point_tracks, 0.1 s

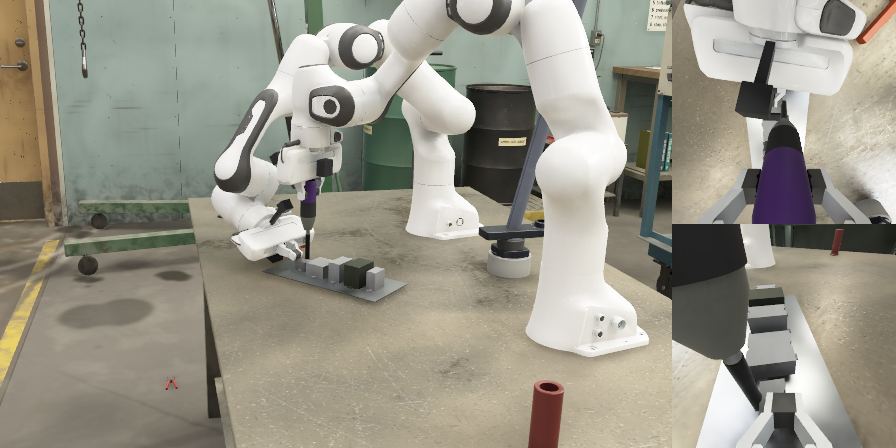R -96 70 1729, 69 51 -51, -68 21 -70, 0. L -61 -73 1695, -3 96 28, 57 -21 79, 37. Camera 1346, 1 -96 -27
0: (261.1, 226.4, 1.790)
1: (297.0, 252.0, 1.736)
2: (290.8, 254.1, 1.722)
10: (309.5, 139.0, 1.662)
11: (315.7, 189.0, 1.718)
12: (300.8, 193.5, 1.673)

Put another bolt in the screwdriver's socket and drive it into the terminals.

0: (261.5, 227.4, 1.792)
1: (297.3, 253.1, 1.737)
2: (291.1, 255.2, 1.723)
10: (309.6, 140.8, 1.663)
11: (311.5, 192.2, 1.704)
12: (306.2, 193.8, 1.688)
